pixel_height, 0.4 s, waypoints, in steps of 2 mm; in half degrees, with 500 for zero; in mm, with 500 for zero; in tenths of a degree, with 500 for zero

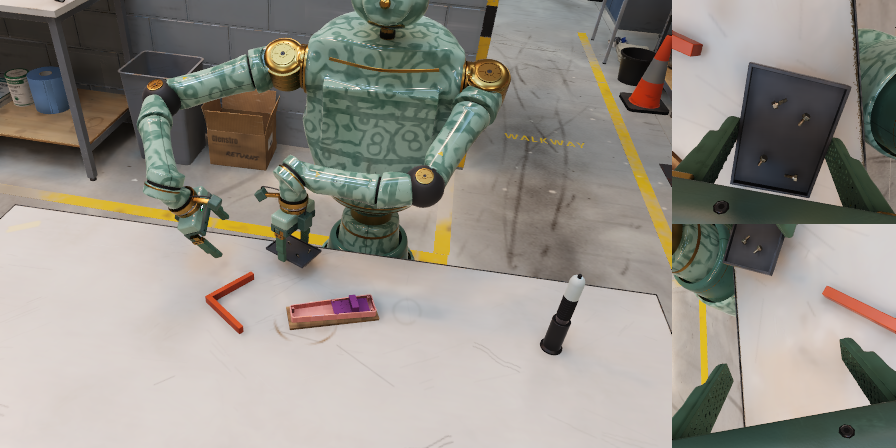R -237 874 1083, 46 85 27, -3 31 -95, 98. L -62 916 1095, 0 100 0, 58 0 82, 78. Base. Camera 1739, 3 61 79, 100 -5 0

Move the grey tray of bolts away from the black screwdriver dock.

R219233433 L288250400500507500496 B500500500
